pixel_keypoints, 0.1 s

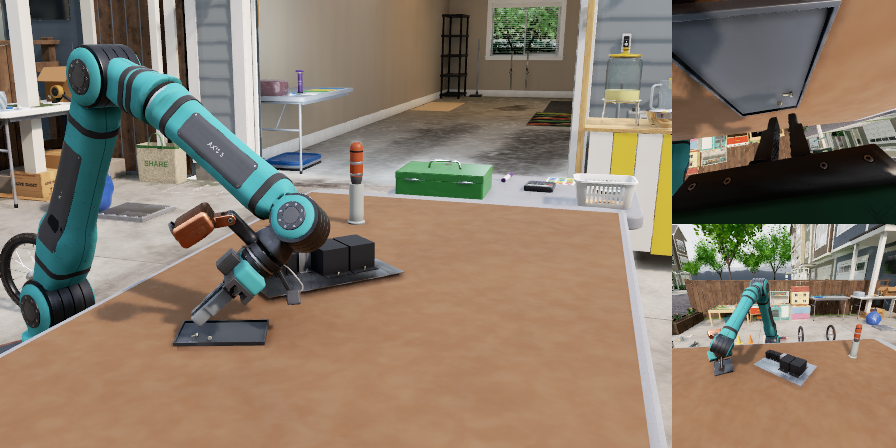R -223 150 1173, -74 68 2, 19 24 -95, 14. Camera 475, 0 -97 -25

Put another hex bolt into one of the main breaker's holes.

R420575505363636502364648502
